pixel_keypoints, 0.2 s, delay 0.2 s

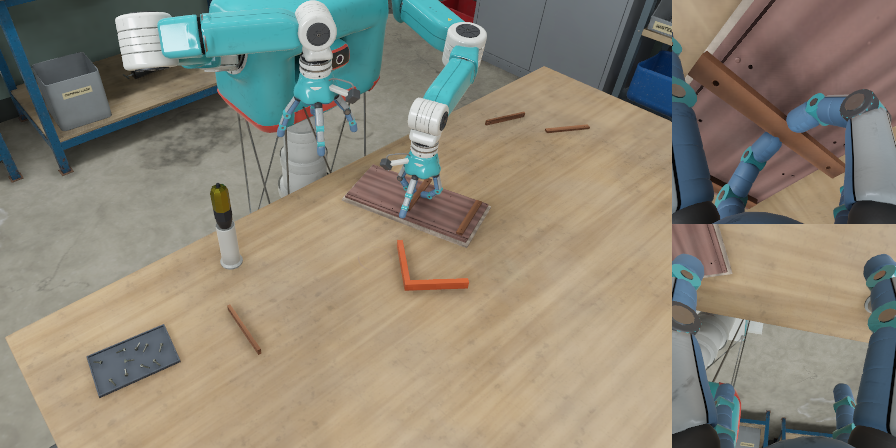R -37 -189 1145, 0 73 68, -99 8 -9, 126, tips 0 -73 123, 72 0 123, 0 72 123, -72 0 123. L 194 -68 1348, 0 74 67, -87 -34 37, 11, tips 0 12 111, 88 0 116, 0 -12 111, -87 0 116. Base. Camera 903, 0 -73 -68

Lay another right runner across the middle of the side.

Rt500500500i500500500m500500500r500500500 L585396512576455510584460513t500497498i500500500m500505497r499500499 B500500500
